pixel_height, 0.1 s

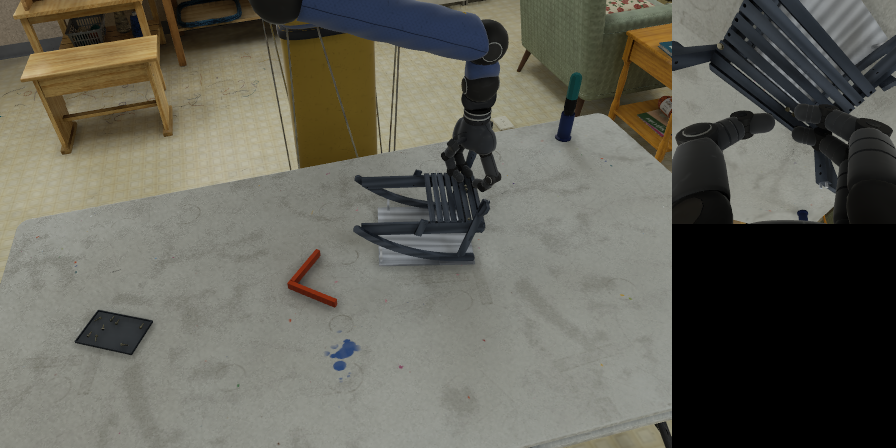R 266 886 1125, 0 100 -1, -57 1 82, 21, tips 0 -22 158, 15 21 160, -15 21 160. Base. Camera 1038, -5 66 75, 100 7 0

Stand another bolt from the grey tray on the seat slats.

R469179158500500500501t500500500i500501500m500500500
